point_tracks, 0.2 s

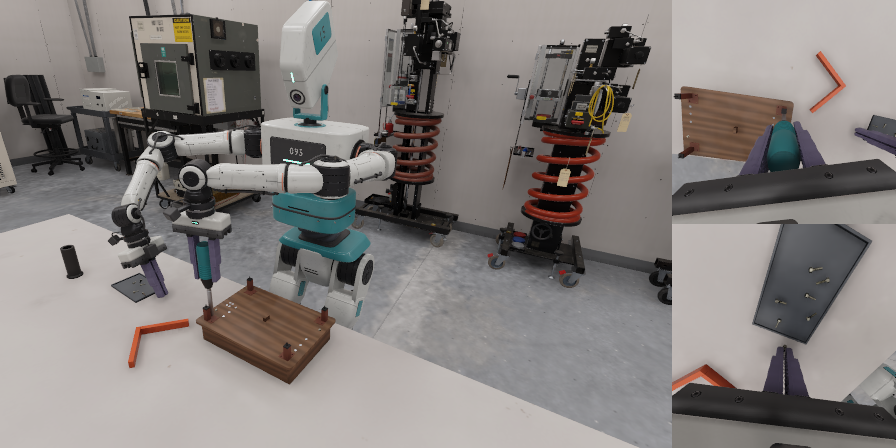R -544 214 1136, 26 92 29, 35 -36 86, 4. L -323 127 916, -4 92 39, -97 -13 20, 37. Base. Camera 687, 4 -92 -40
0: (145.2, 257.0, 1.102)
1: (157.8, 293.5, 1.126)
2: (163.6, 289.5, 1.147)
10: (201.6, 230.2, 0.869)
11: (196.3, 271.8, 0.922)
12: (216.7, 275.4, 0.910)
base: (0.000, 0.000, 0.000)

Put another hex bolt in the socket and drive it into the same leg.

0: (149.1, 257.6, 1.095)
1: (157.6, 294.3, 1.125)
2: (164.1, 289.7, 1.148)
10: (201.8, 231.6, 0.870)
11: (203.0, 274.2, 0.919)
12: (210.2, 275.5, 0.915)
